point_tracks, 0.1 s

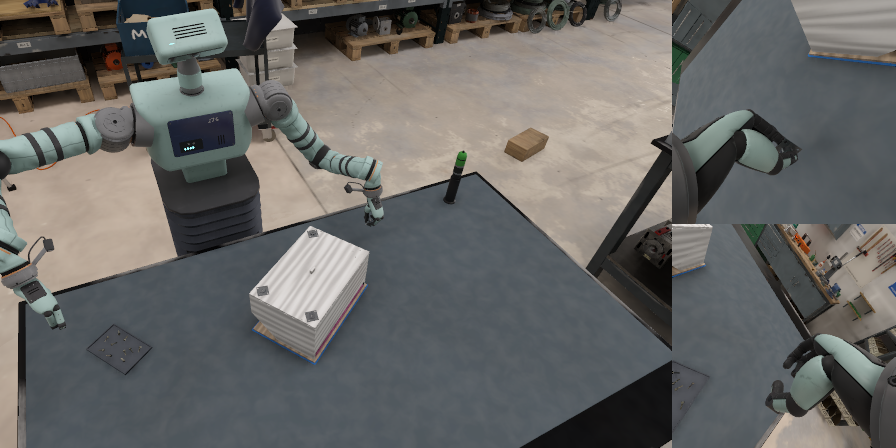R -611 213 1006, -5 72 69, 71 51 -48, 12, tips 14 23 91, 14 57 91, 6 37 62. L 111 -7 1574, -28 49 83, -62 -75 24, 0, tips 14 -35 103, 15 -46 104, 6 -38 53. Base. Camera 1151, 5 -72 -69
0: (35.3, 285.9, 0.923)
1: (54.0, 315.8, 1.013)
2: (60.0, 324.6, 0.998)
3: (0.014, 0.023, 0.091)
4: (0.014, 0.057, 0.091)
5: (0.006, 0.037, 0.062)
10: (379.7, 202.5, 1.475)
11: (365.4, 218.8, 1.577)
12: (369.1, 223.1, 1.572)
13: (0.014, -0.035, 0.103)
14: (0.015, -0.046, 0.104)
15: (0.006, -0.038, 0.053)
base: (0.000, 0.000, 0.000)

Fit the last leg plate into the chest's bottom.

0: (35.3, 286.1, 0.923)
1: (54.0, 316.0, 1.013)
2: (59.9, 324.9, 0.998)
10: (376.8, 202.7, 1.457)
11: (365.4, 218.8, 1.563)
12: (368.1, 223.7, 1.555)
13: (0.015, -0.043, 0.100)
14: (0.016, -0.037, 0.100)
15: (0.006, -0.038, 0.052)
